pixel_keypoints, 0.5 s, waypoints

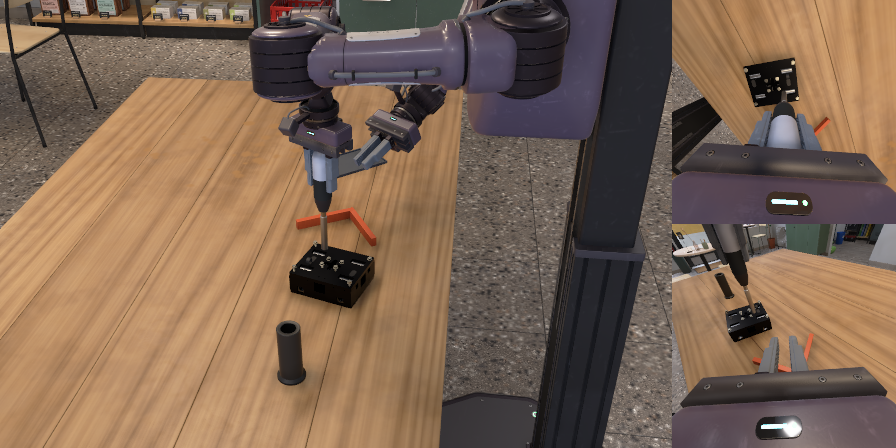R 58 -131 1611, -66 69 -29, -68 -38 63, 14. L -25 -77 1409, 3 84 54, -77 -33 55, 35. Base. Camera 896, -3 -84 -53

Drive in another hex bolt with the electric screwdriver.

R563349501532410501521402501 L473333522471420514480424528 B500500500
